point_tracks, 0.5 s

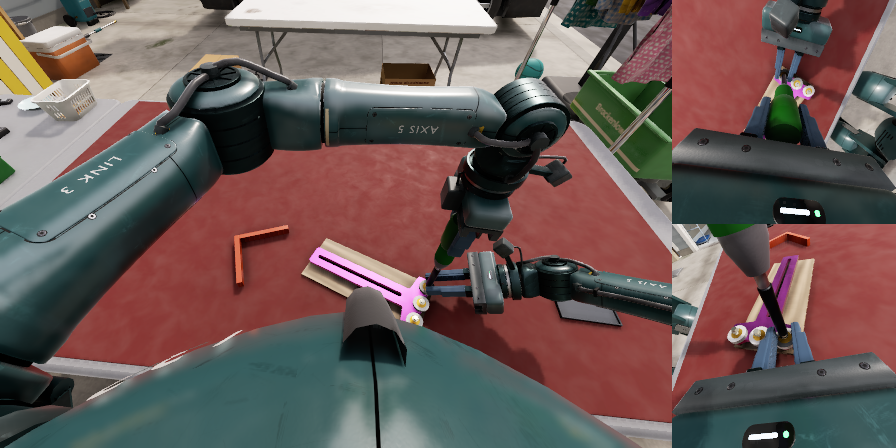R 199 124 574, -90 13 43, 18 -76 62, 21. L 192 22 446, 0 62 78, -18 77 -61, 37. Base. Camera 1324, 0 -63 -78
0: (497.3, 280.3, 0.523)
1: (431.4, 291.9, 0.561)
2: (430.7, 274.3, 0.586)
10: (485.3, 181.9, 0.352)
11: (455.4, 251.7, 0.428)
12: (452.4, 223.2, 0.463)
base: (0.000, 0.000, 0.000)

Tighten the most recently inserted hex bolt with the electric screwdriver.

0: (496.4, 281.5, 0.525)
1: (431.0, 293.3, 0.564)
2: (430.4, 275.8, 0.590)
10: (484.5, 185.5, 0.358)
11: (453.7, 248.0, 0.441)
12: (451.9, 231.0, 0.463)
